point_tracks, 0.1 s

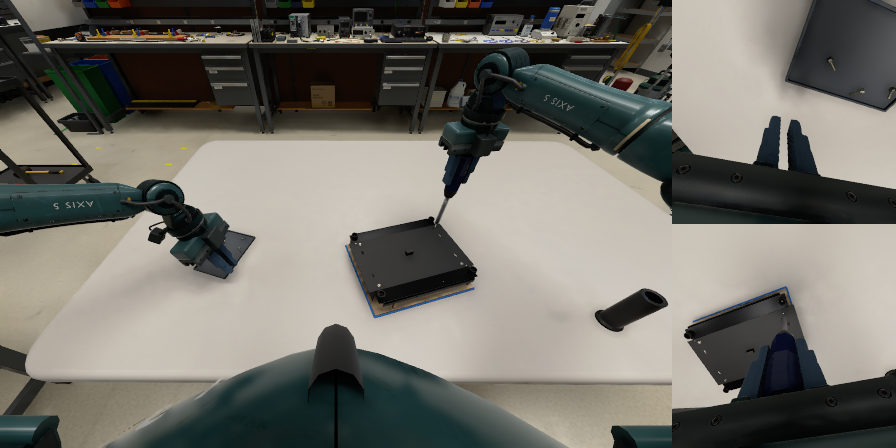R 272 -105 541, 0 71 71, 99 -12 12, 29. L -253 98 564, 32 70 64, 22 -71 67, 10. Base. Head 0 45. Camera 1288, 0 -71 -71
0: (476.8, 124.0, 0.456)
1: (444.7, 178.0, 0.538)
2: (464.6, 175.9, 0.544)
10: (192.9, 229.6, 0.487)
11: (231.5, 259.1, 0.574)
12: (224.8, 269.7, 0.553)
base: (0.000, 0.000, 0.000)
head: (0.000, 0.786)

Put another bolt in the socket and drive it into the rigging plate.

0: (477.3, 122.8, 0.454)
1: (450.7, 176.4, 0.538)
2: (459.0, 175.6, 0.540)
10: (193.9, 226.9, 0.494)
11: (225.3, 256.9, 0.585)
12: (222.1, 266.8, 0.563)
head: (0.002, 0.786)
